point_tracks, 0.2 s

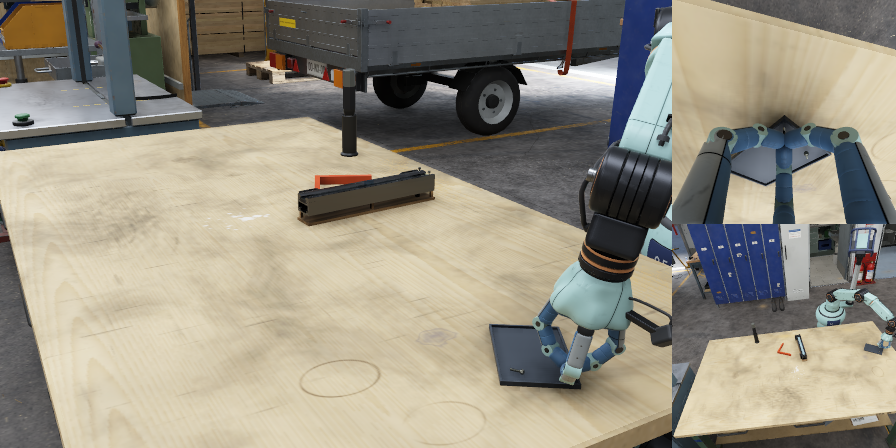R 282 179 883, -12 87 48, -98 -4 -19, 0, tips 0 -8 132, 7 4 132, -7 4 131. Base. Camera 489, -1 -94 -34
0: (595.4, 288.9, 0.826)
1: (573.9, 370.1, 0.885)
2: (558.7, 370.1, 0.881)
3: (0.000, -0.008, 0.132)
4: (0.007, 0.004, 0.132)
5: (-0.007, 0.004, 0.131)
base: (0.000, 0.000, 0.000)

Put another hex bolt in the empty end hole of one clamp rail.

0: (596.7, 291.6, 0.825)
1: (575.7, 373.0, 0.884)
2: (560.5, 373.1, 0.880)
3: (0.000, -0.007, 0.132)
4: (0.004, 0.003, 0.130)
5: (-0.004, 0.002, 0.130)
